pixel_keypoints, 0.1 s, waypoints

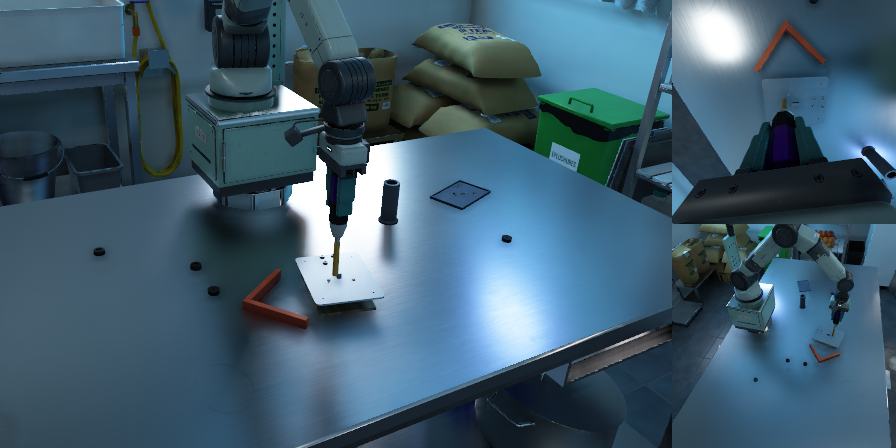R 6 -36 1237, -5 89 46, -42 -44 79, 32. Camera 749, 6 -88 -46

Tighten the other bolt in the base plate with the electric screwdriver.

R506373500505472510500464489
